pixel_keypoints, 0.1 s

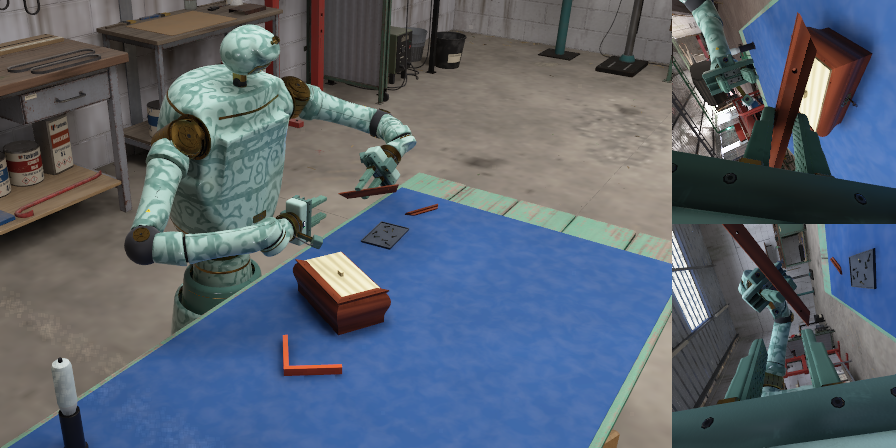R -38 -42 1945, 56 -34 75, -4 90 44, 36. L 73 -89 2063, -52 70 -48, 57 71 41, 20. Base. Camera 1087, 2 -89 -45

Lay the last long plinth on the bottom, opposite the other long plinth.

R459496506487456505487486505 L538414502517457495513442496 B500500500
